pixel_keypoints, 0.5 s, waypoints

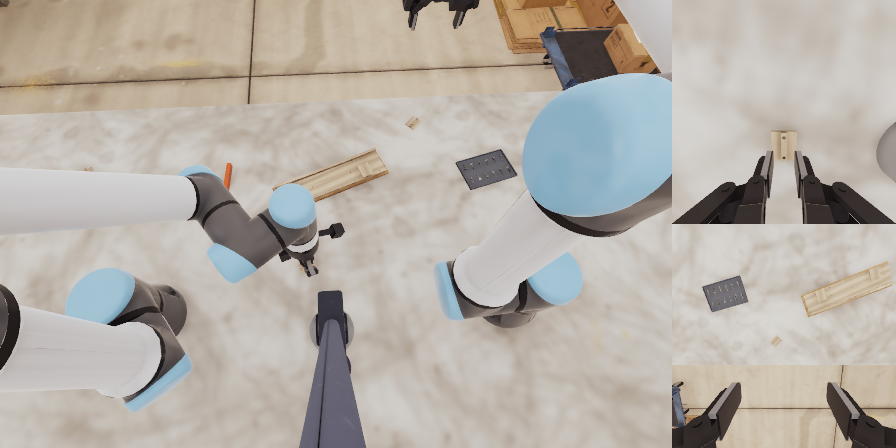R 207 -422 721, 0 41 91, -100 5 -2, 85. L -74 84 826, -1 41 91, 40 84 -37, 23. Camera 841, 0 -41 -91

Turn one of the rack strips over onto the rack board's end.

R615121500 L465528531473566527466543527
